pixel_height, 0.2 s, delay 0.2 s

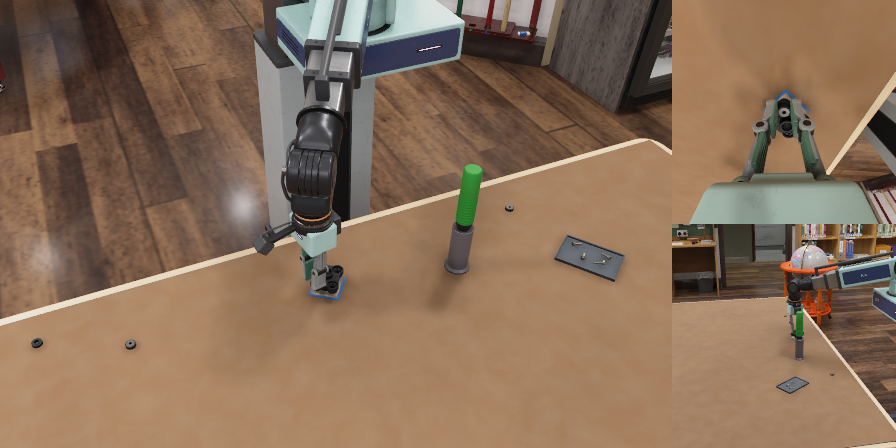R -38 833 814, 0 100 0, -55 -1 84, 17. Base. Camera 879, 0 66 75, 100 0 0

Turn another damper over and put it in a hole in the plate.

R313275046500500500515
